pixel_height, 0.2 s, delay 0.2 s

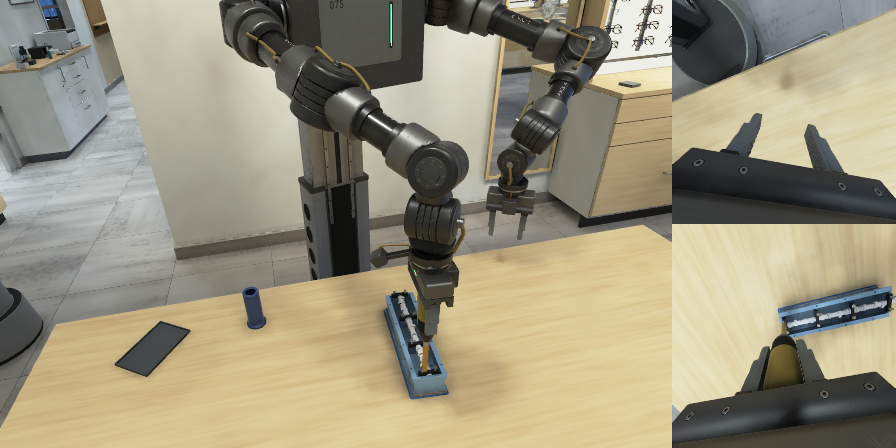R 127 548 579, 0 100 0, -10 0 99, 35. L 408 628 977, 0 100 0, 92 0 -39, 60. Base. Camera 744, -3 51 86, 100 7 0

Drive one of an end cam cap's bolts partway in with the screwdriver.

R426319195500500500490 L505231116 B500500500
